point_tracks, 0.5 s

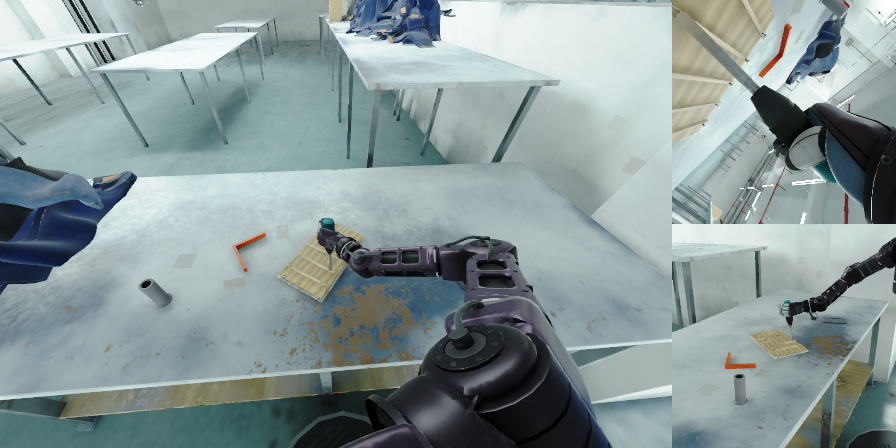R -21 9 737, 1 -60 80, -100 5 6, 0, tips 14 38 101, 18 44 103, 4 39 102, -10 43 102, -23 49 91. Base. Head -34 44. Camera 694, 0 -71 -70
0: (326.7, 251.9, 0.641)
1: (331.4, 225.6, 0.737)
2: (325.2, 226.0, 0.738)
3: (0.014, 0.038, 0.101)
4: (0.018, 0.044, 0.103)
5: (0.004, 0.039, 0.102)
6: (-0.010, 0.043, 0.102)
7: (-0.023, 0.049, 0.091)
base: (0.000, 0.000, 0.000)
head: (-0.594, 0.776)

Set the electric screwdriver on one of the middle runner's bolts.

0: (327.2, 241.3, 0.657)
1: (331.8, 223.3, 0.766)
2: (325.8, 223.6, 0.767)
3: (0.018, 0.056, 0.092)
4: (0.017, 0.027, 0.094)
5: (0.004, 0.038, 0.101)
6: (-0.010, 0.044, 0.102)
7: (-0.022, 0.049, 0.091)
